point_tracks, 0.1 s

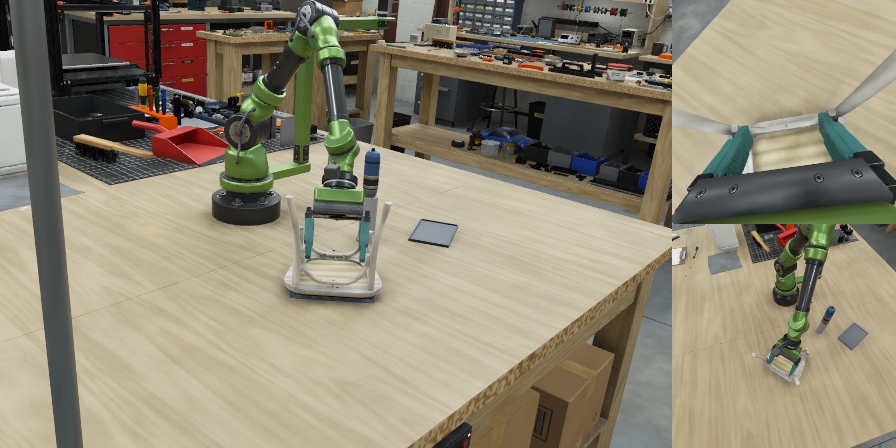R -1 55 1267, -6 96 -27, -100 -6 -1, 92. Camera 596, 6 -93 -36
0: (338.1, 191.9, 1.299)
1: (364.0, 254.3, 1.268)
2: (304.8, 250.5, 1.266)

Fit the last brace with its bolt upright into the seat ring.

0: (337.5, 192.8, 1.300)
1: (363.9, 255.2, 1.269)
2: (303.7, 251.3, 1.267)
